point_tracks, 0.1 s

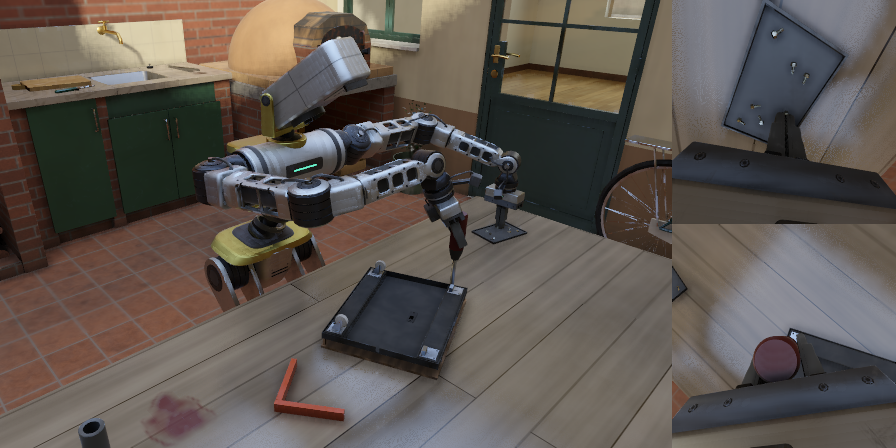R 291 33 1265, 43 79 44, 12 43 -89, 35. L 529 1 1715, -1 90 43, -71 -31 63, 2. Base. Camera 748, 1 -90 -43
0: (440.4, 195.8, 1.213)
1: (453.8, 231.7, 1.290)
2: (461.4, 242.2, 1.241)
10: (504.4, 188.6, 1.664)
11: (496.1, 222.2, 1.722)
12: (502.1, 224.3, 1.708)
base: (0.000, 0.000, 0.000)

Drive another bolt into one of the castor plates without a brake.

0: (440.5, 197.0, 1.213)
1: (454.4, 233.7, 1.287)
2: (460.6, 242.3, 1.247)
10: (505.0, 186.9, 1.660)
11: (496.8, 220.7, 1.719)
12: (502.5, 222.6, 1.706)
